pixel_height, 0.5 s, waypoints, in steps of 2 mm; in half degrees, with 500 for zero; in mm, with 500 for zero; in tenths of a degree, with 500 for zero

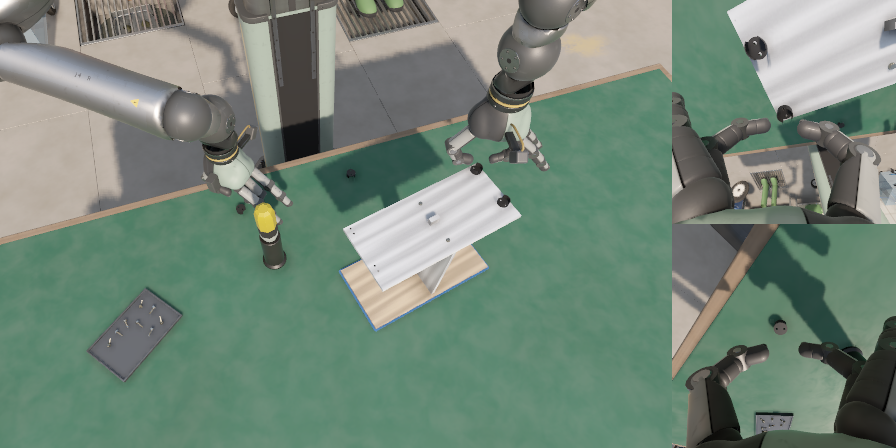R -183 820 519, 3 100 -1, 92 -3 -39, 30, tips 0 -25 129, 23 102 129, 0 23 130, -23 103 129. L 260 654 492, 1 100 -2, -100 1 -6, 27, tips 0 23 129, 23 -102 129, 0 -22 131, -23 -103 129. Base. Camera 1634, 2 87 49, 100 -2 0

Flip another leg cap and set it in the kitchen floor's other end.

R238199401500440501499t500499500i500500500m500500500r500500500 L479161490500500500501t500500500i500500500m500500500r500501500 B500500500
